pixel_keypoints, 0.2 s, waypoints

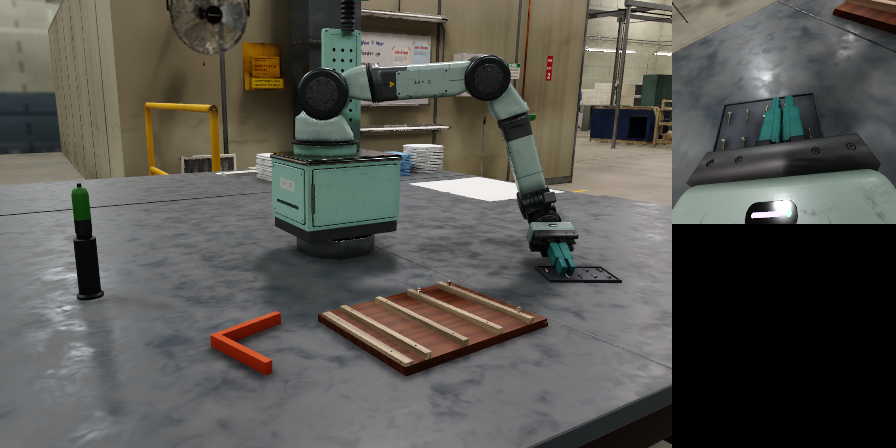R 487 93 1162, 2 65 -76, -100 0 -2, 6. Camera 371, 0 -97 -22

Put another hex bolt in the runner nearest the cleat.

R710503498732558498723558498
